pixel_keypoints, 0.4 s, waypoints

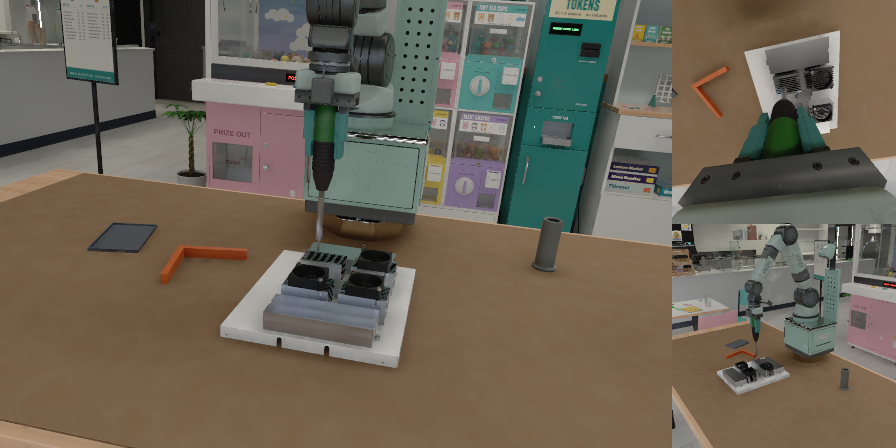R -19 -122 886, -7 94 33, 97 13 -18, 37. Camera 428, 7 -94 -33

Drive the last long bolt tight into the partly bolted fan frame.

R540240448526359447540362454
